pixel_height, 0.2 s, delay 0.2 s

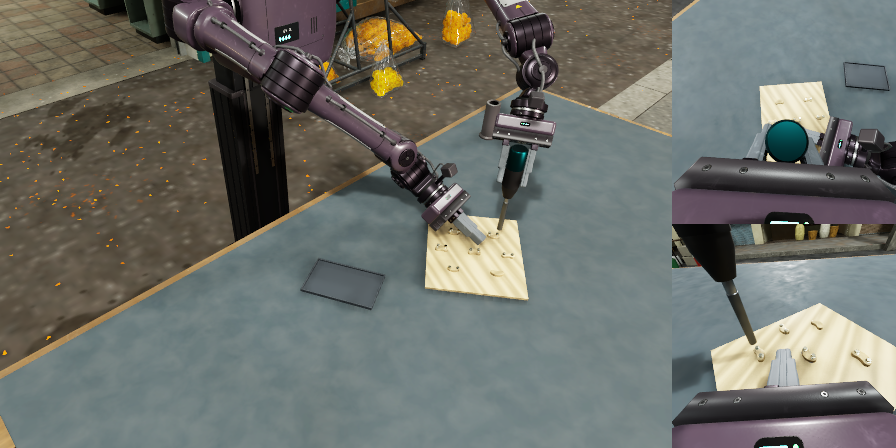R 303 750 863, 70 47 -55, -62 0 -79, 0. L 348 603 871, -20 82 -54, -94 0 35, 35. Base. Camera 772, 0 64 77, 100 1 0

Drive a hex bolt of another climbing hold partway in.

R476239013501500502500 L510179167500500500465 B500500500
